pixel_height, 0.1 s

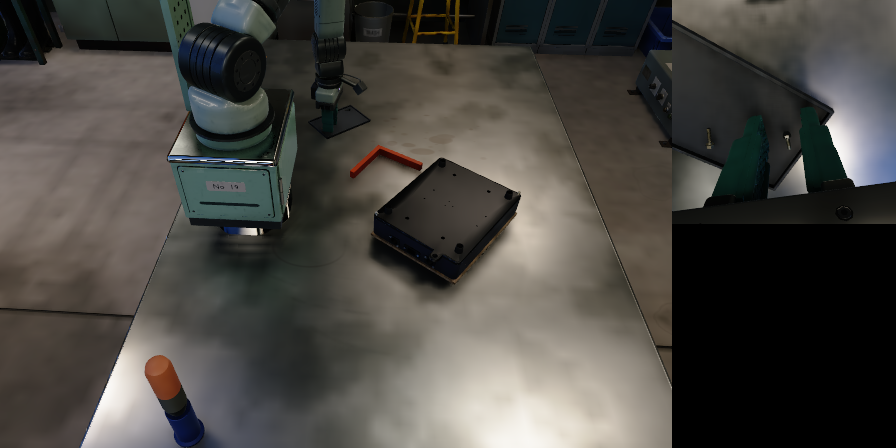R -21 807 1193, 0 100 0, -25 0 -97, 27. Camera 831, 0 71 71, 100 1 0

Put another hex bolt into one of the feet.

R329124020500502500495
